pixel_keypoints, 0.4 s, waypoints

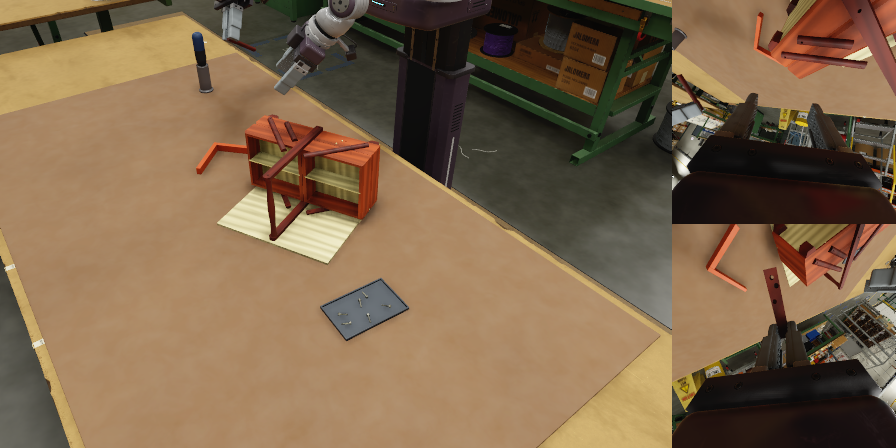R -259 -464 1309, -5 100 -7, 74 -1 -68, 12. L -117 -327 1174, -64 49 60, 2 78 -62, 70. Base. Camera 802, 0 -77 -64

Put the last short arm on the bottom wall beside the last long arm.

R402160504407220478415214489 L482236515439285532456247521 B500500500
